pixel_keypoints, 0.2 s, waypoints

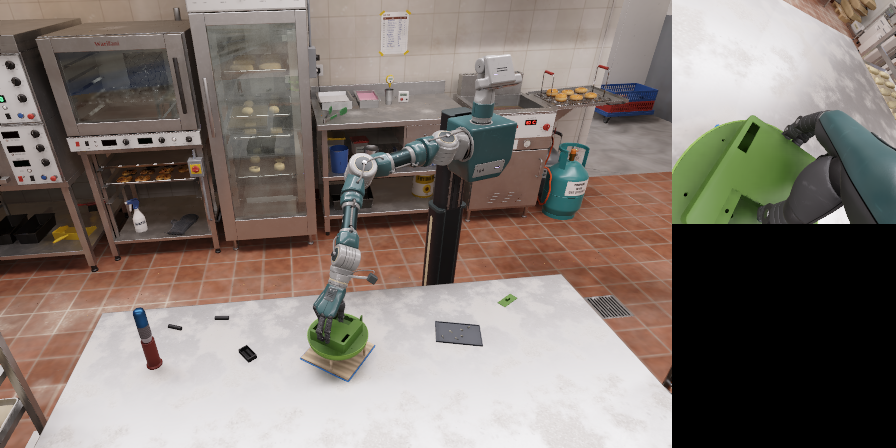R -8 318 1362, 3 86 52, -54 45 -71, 71, tips 15 6 125, 24 92 126, 6 92 126, -10 44 56, -22 41 51. Base. Camera 1069, -2 -87 -50

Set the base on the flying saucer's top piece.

R495611502502645498489668506t501509499i499495500m500495499r500500501l500500501
